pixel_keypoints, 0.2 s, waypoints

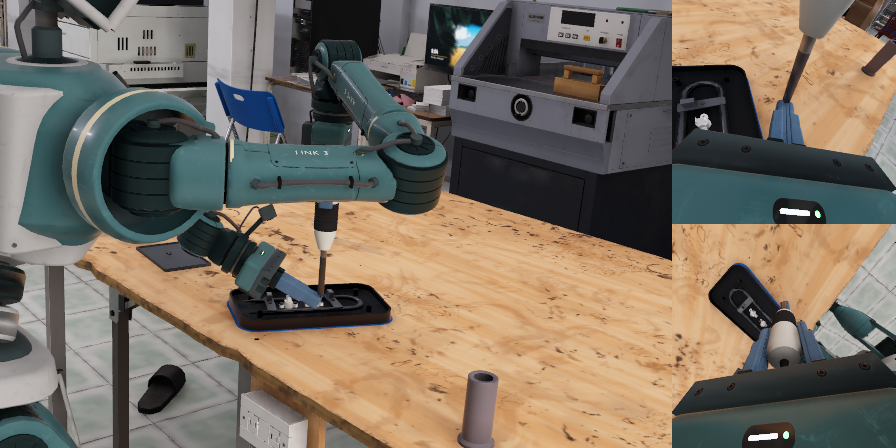R -12 -42 1406, -7 96 29, -15 28 -95, 37. L -37 120 1457, 86 50 1, -15 27 -95, 0. Base. Camera 592, 6 -96 -28

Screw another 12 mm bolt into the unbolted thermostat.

R495343500492454488490459512 L412554500475614498477606501 B500500500
